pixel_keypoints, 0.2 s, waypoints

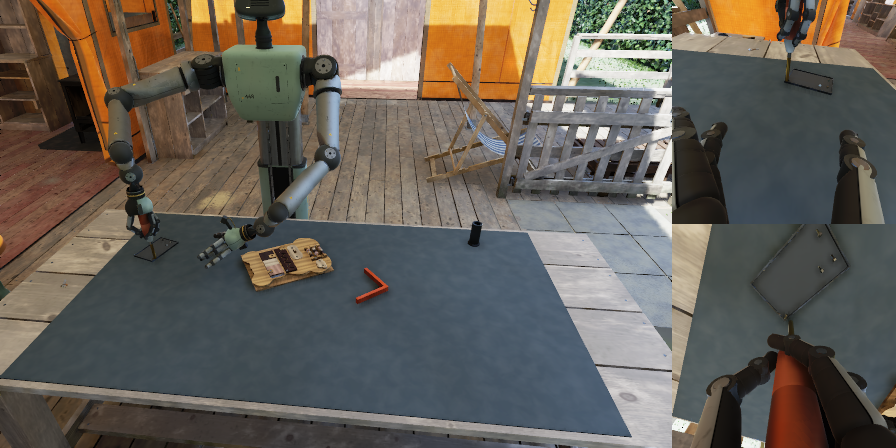R -712 35 1604, 2 90 43, 87 -23 43, 25, tips 0 -14 143, 23 -8 143, 0 29 148, -23 -1 145. L -468 83 1607, -90 32 29, 9 -52 85, 126, tips 0 76 145, 23 -102 130, 0 -74 147, -23 -102 129. Base. Camera 987, 0 -86 -52

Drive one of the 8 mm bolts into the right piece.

R302465495304512497313508493t500526485i500498499m500470488r500496499 L402517500t500500500i500499498
